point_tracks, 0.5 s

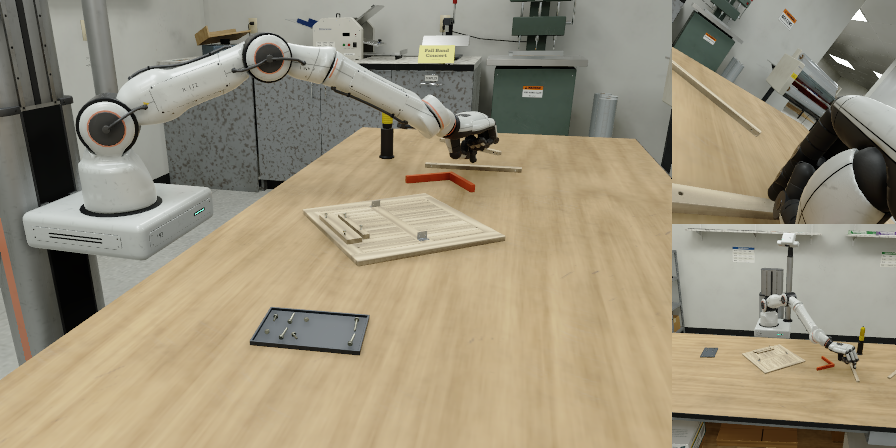R 385 -186 1584, 38 66 64, 59 -71 38, 0, tips 30 62 114, 24 68 177, 9 61 105, -14 57 94, -31 55 84. Base. Camera 1167, -1 -94 -34
0: (462.0, 123.5, 1.507)
1: (470.4, 159.2, 1.580)
2: (474.0, 154.4, 1.588)
3: (0.030, 0.062, 0.114)
4: (0.024, 0.068, 0.177)
5: (0.009, 0.061, 0.105)
6: (-0.014, 0.057, 0.094)
7: (-0.031, 0.055, 0.084)
base: (0.000, 0.000, 0.000)

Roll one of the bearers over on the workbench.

0: (461.8, 125.6, 1.509)
1: (470.2, 161.1, 1.583)
2: (473.8, 156.2, 1.590)
3: (0.030, 0.063, 0.114)
4: (0.025, 0.068, 0.177)
5: (0.009, 0.062, 0.104)
6: (-0.014, 0.057, 0.093)
